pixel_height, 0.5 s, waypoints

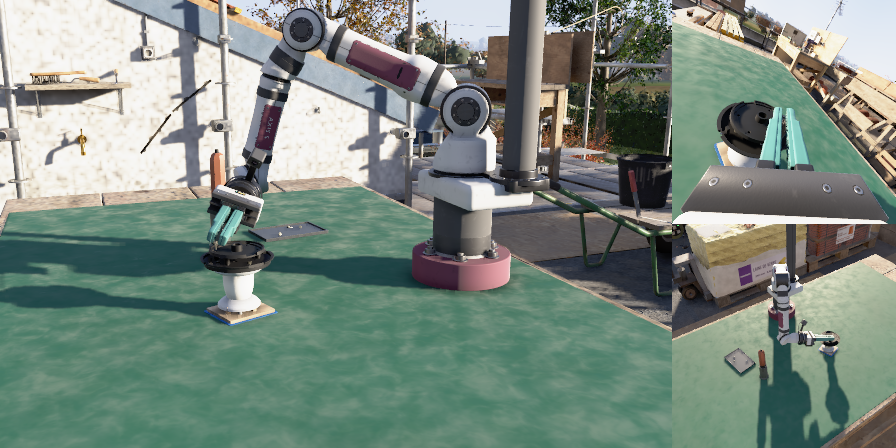R -178 272 1024, -9 17 -98, -94 -33 3, 6. Camera 391, 0 24 97, 100 1 0

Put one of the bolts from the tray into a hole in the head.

R218238115500500500495
